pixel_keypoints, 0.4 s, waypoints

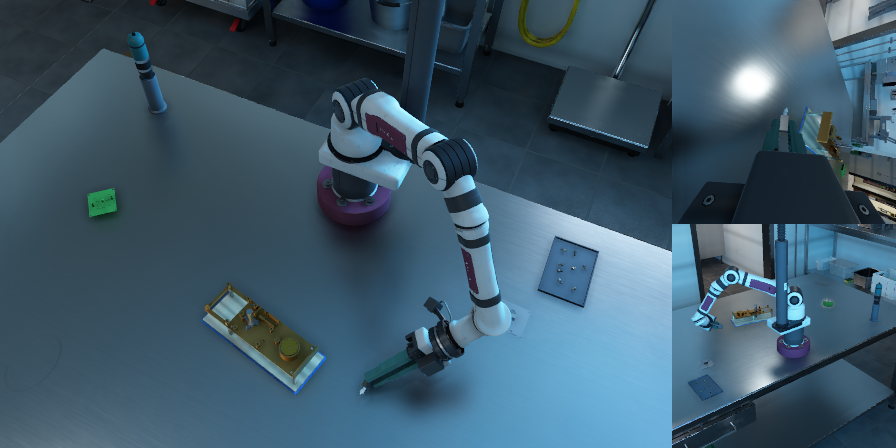R 72 284 1134, -78 51 36, -62 -57 -54, 11. Camera 1128, 0 -58 -82

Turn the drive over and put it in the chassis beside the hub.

R600665519546709512543712506
